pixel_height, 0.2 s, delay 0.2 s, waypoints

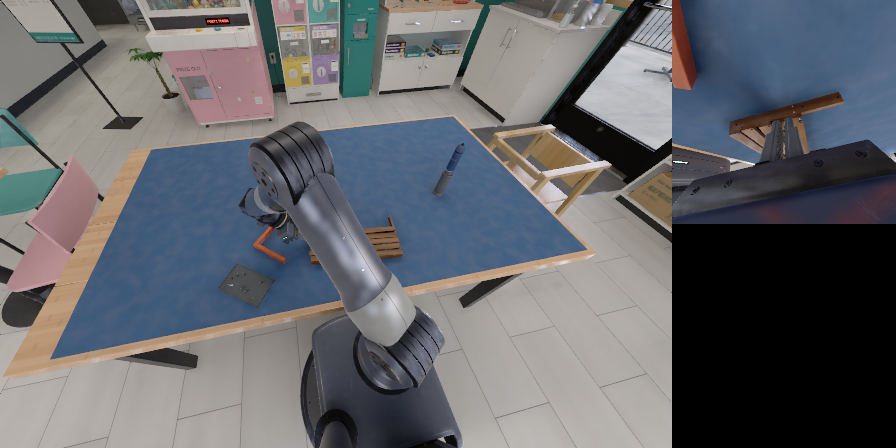R -97 645 428, 55 83 5, -11 1 99, 6. Base. Camera 687, 0 80 60, 100 0 0

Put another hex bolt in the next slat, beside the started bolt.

R306237036501500486499 B500500500
